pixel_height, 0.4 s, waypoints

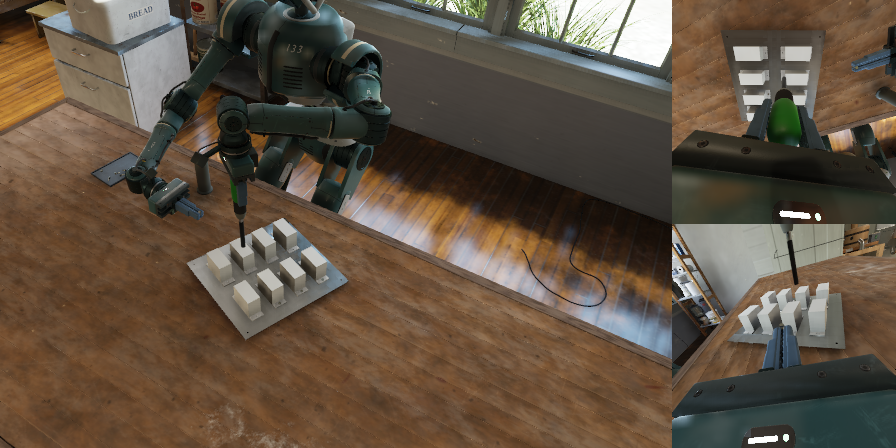R -314 1001 1087, 86 10 -51, -51 0 -86, 2. L -175 819 959, 0 100 0, -42 0 91, 35. Base. Camera 1091, 4 68 73, 100 -5 0

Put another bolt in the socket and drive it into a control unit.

R196213090500500500498 L203158293500500500466 B500500500
